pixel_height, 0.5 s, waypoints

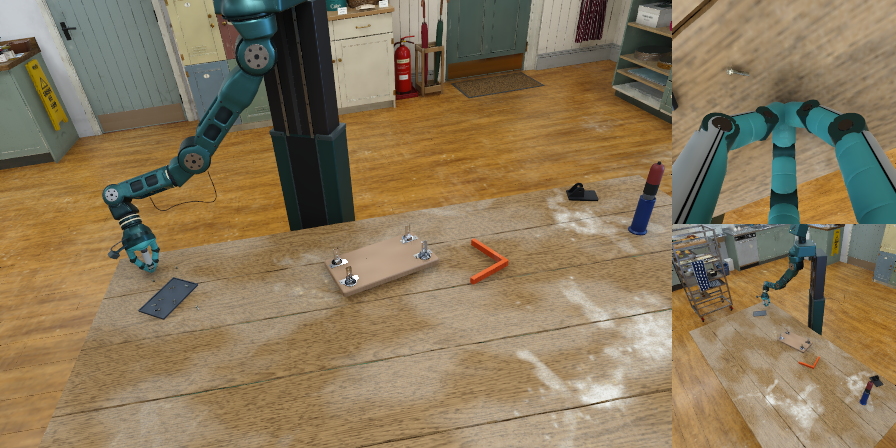R -676 850 1095, 0 100 0, -57 0 82, 0, tips 0 -5 152, 4 3 152, -5 3 152. Base. Camera 870, -6 56 82, 99 11 0

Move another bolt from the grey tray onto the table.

R150267019500500500507t500491500i507504500m493504500
